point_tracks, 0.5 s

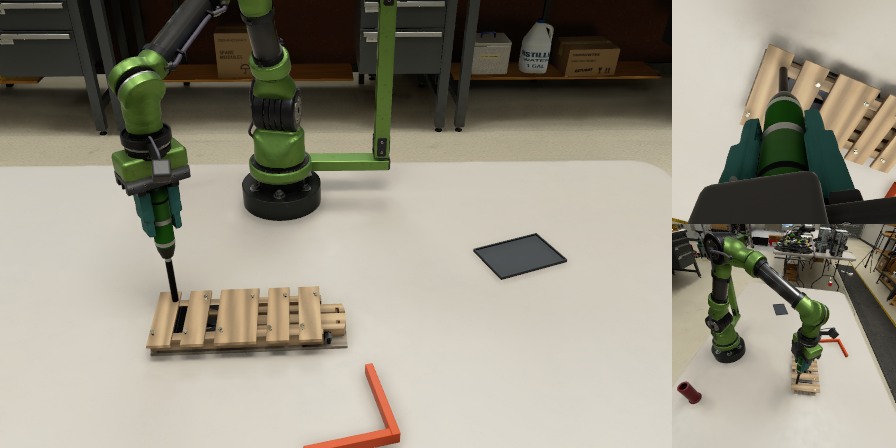R -266 -3 953, 0 83 55, 81 -32 50, 31. Camera 723, 0 -83 -56
0: (147.9, 150.3, 0.887)
1: (144.6, 226.6, 0.940)
2: (176.2, 215.7, 0.966)

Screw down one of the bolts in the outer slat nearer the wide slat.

0: (148.8, 153.9, 0.891)
1: (155.1, 226.0, 0.953)
2: (167.6, 221.7, 0.963)
